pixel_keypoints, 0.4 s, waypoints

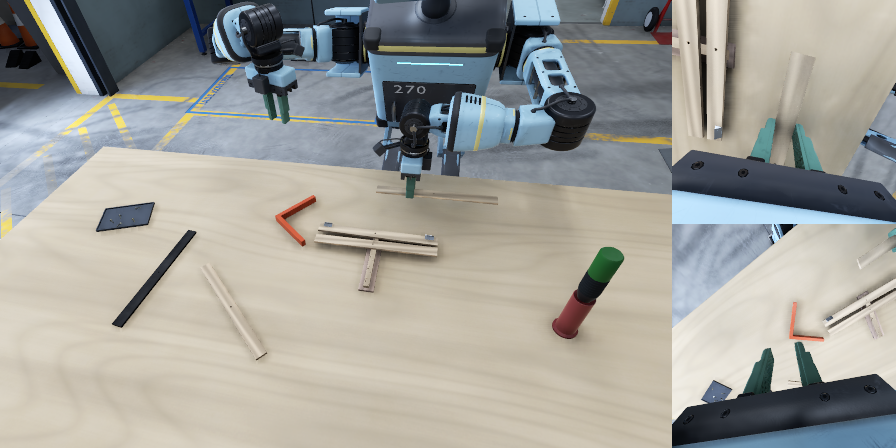R -140 -264 966, 8 71 70, 83 35 -44, 30. L 197 -91 1047, 7 71 70, 23 -69 68, 25. Base. Camera 767, -7 -71 -70

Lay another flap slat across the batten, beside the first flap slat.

R432267500434336500449343500 L575391499573445491572452508 B557458499
